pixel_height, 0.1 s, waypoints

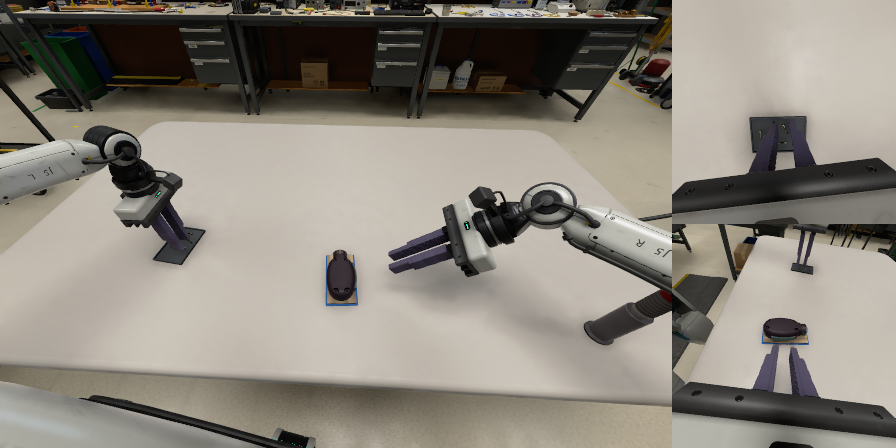R 124 433 298, -74 67 9, 12 0 99, 20. L -388 492 399, 0 100 -1, -6 -1 -100, 22. Base. Head 12 47. Camera 530, 0 73 68, 100 0 0

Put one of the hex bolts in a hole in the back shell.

R395260097500499499500 L178240037500494501500 B500500500 E499500
